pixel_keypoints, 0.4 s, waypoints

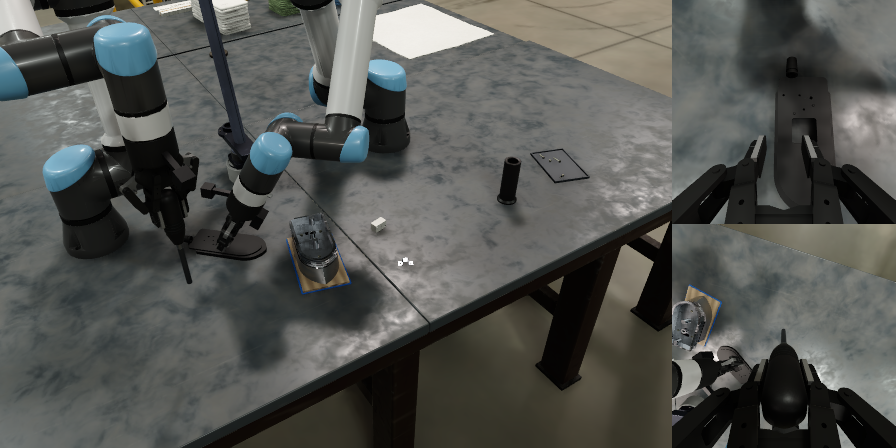R -275 -24 941, 4 78 62, -72 45 -53, 35. L -247 29 1291, -44 62 65, 25 -61 75, 40. Camera 865, -5 -78 -62

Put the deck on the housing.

R317382500339472490329480510 L409467500396506498387529502
